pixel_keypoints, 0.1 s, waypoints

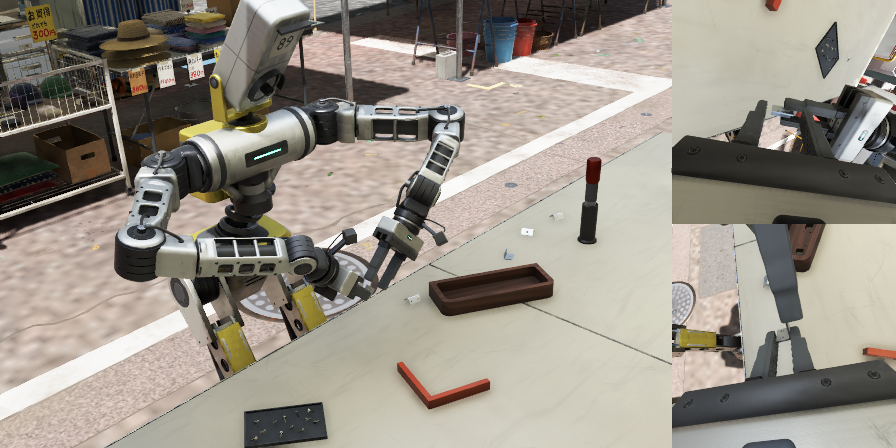R 49 141 1564, 56 40 73, 67 29 -68, 17. L 85 115 1568, -47 87 -11, -56 -39 -73, 42. Base. Camera 930, -6 -90 -43

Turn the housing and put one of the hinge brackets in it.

R490570500518596499528605501 L563514499529581499545597499 B500500500
